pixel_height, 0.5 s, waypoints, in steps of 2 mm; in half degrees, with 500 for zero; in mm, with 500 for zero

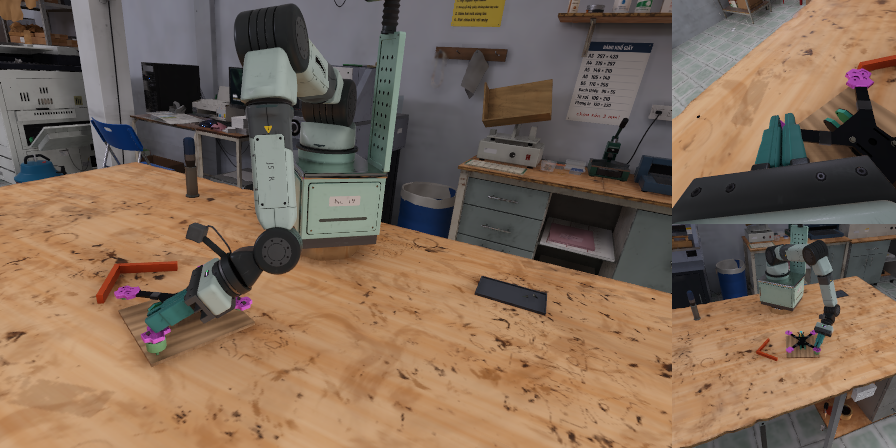R -256 388 521, -83 53 -17, -20 0 98, 6. Camera 1220, 3 37 93, 100 -7 0

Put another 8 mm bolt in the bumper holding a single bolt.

R159319415496500516494
